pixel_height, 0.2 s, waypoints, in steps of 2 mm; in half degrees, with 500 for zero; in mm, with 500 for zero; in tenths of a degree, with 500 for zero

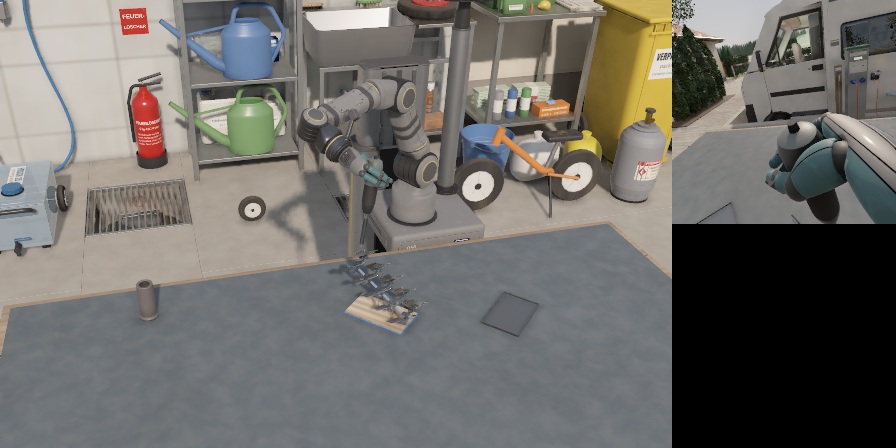R 123 727 1395, 83 55 1, 5 -6 -100, 0, tips 12 31 103, 17 45 104, 4 41 104. Base. Camera 1843, 1 52 86, 100 -1 0

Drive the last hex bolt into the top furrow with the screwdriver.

R381172567509519488500t501503499i500496499m500500500 B500500500
